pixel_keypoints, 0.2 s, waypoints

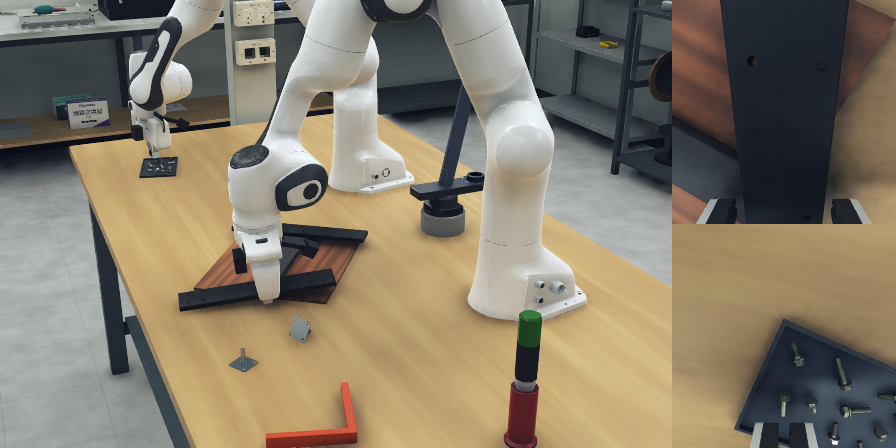R -506 -199 2440, 1 92 39, 52 33 -79, 7. L -137 115 1687, 5 83 55, 20 53 -82, 62. Camera 789, -1 -92 -39

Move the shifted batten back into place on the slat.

R314329500315389501321395499 L422511500430598510426579490
